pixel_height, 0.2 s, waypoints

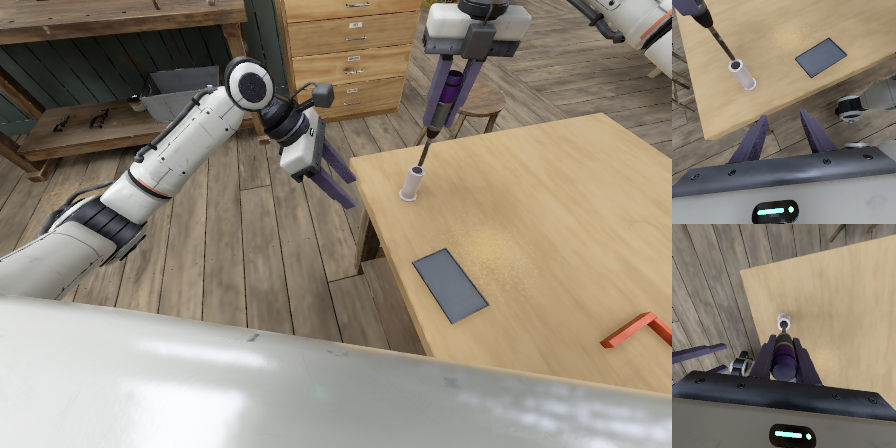R 201 282 433, 0 100 1, 100 0 -9, 29. L 27 386 339, 57 82 -3, -5 0 -100, 60. Base. Camera 522, 0 84 55, 100 0 0

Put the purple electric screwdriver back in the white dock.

R433128215501500500471 L348189136 B500500500
